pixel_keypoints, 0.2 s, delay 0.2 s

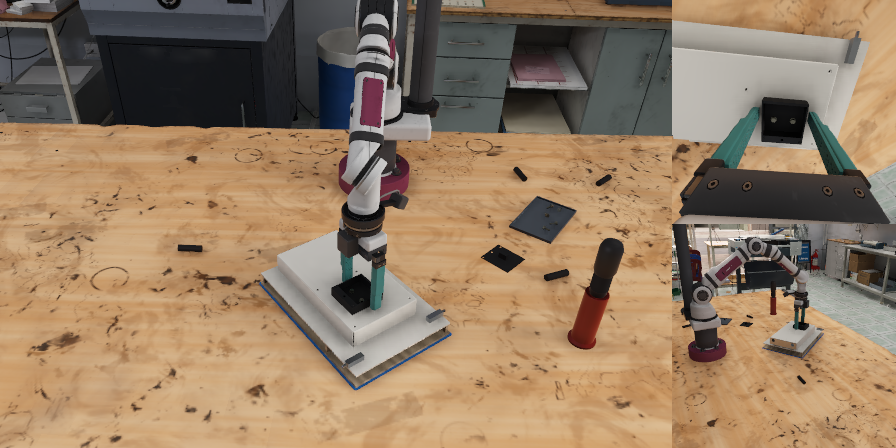R 44 114 1084, 0 80 60, 57 49 -66, 72. Camera 815, 0 -80 -60

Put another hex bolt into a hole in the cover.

R532487487516551488549593488
